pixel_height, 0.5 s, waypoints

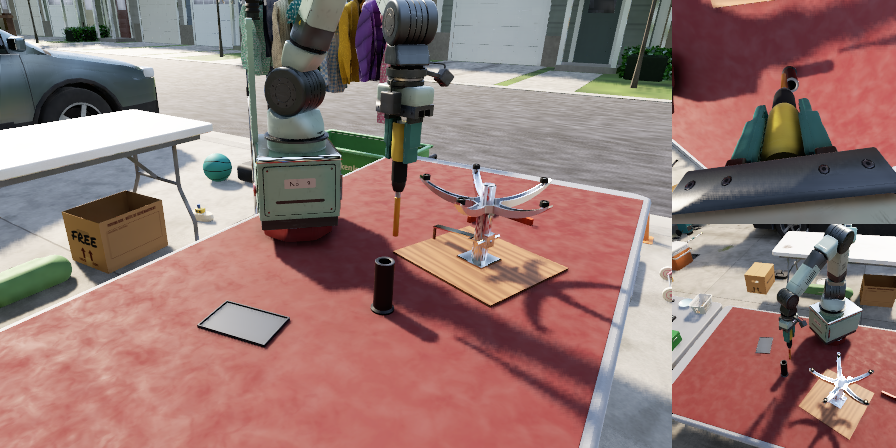R 122 232 867, 0 100 0, 64 0 -77, 34. Camera 548, 0 40 92, 100 -1 0

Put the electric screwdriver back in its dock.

R389184266499517501466
